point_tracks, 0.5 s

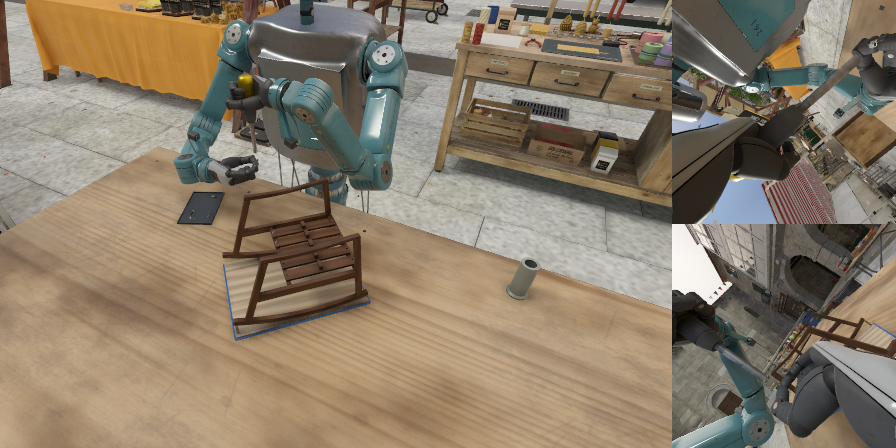R -188 -152 930, 95 -30 4, 23 63 -74, 0, tips 18 41 106, 19 53 107, 7 45 66. L -252 -277 807, -99 10 -9, 13 65 -75, 0, tips 36 -63 103, 20 -36 70, 5 -35 69. Base. Camera 678, 1 -76 -65
0: (212.5, 175.7, 0.925)
1: (259.0, 159.7, 0.938)
2: (259.7, 163.8, 0.923)
3: (0.018, 0.041, 0.106)
4: (0.019, 0.053, 0.107)
5: (0.007, 0.045, 0.066)
10: (274.1, 90.8, 0.818)
11: (217.6, 96.3, 0.800)
12: (218.6, 92.6, 0.815)
13: (0.036, -0.063, 0.103)
14: (0.020, -0.036, 0.070)
15: (0.005, -0.035, 0.069)
base: (0.000, 0.000, 0.000)

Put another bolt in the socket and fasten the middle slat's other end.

0: (211.8, 173.1, 0.921)
1: (258.5, 157.0, 0.933)
2: (259.1, 161.1, 0.918)
3: (0.019, 0.043, 0.104)
4: (0.019, 0.051, 0.106)
10: (274.2, 91.9, 0.819)
11: (217.9, 97.7, 0.802)
12: (218.9, 94.0, 0.817)
13: (0.034, -0.065, 0.102)
14: (0.022, -0.046, 0.056)
15: (0.005, -0.047, 0.059)
